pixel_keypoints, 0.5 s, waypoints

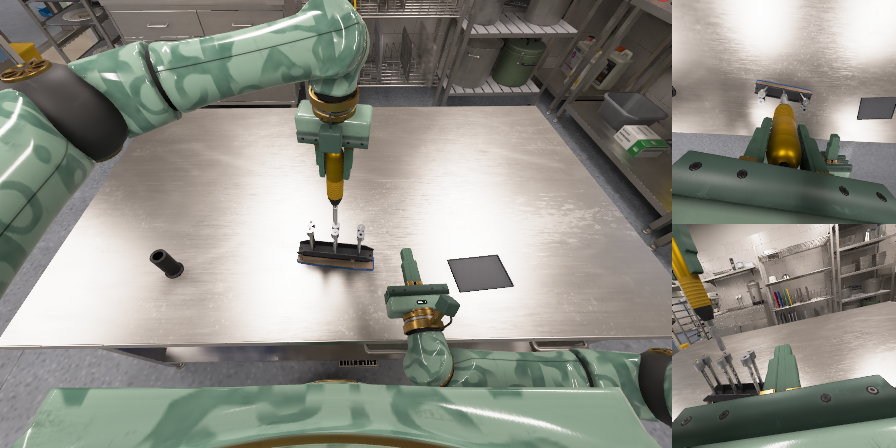R 146 65 549, -5 -82 57, 100 -4 3, 0. L -2 -99 487, 1 57 82, 99 12 -9, 33. Base. Head 0 55. Camera 1432, 0 -57 -82

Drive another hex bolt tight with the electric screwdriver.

R582632500 L499333509511423507488419505 B500500500
